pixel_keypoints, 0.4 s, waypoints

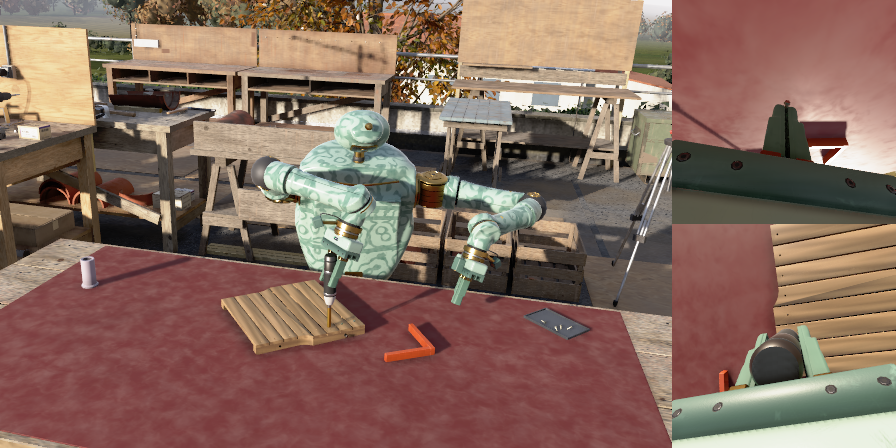R -18 141 1601, -35 93 12, -52 -30 80, 32. L 336 211 1761, -35 93 7, 23 16 -96, 2. Base. Camera 826, 3 -94 -33

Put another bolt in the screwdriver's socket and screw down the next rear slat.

R508518500493586509490581493 L612552501595610499594611494 B500500500
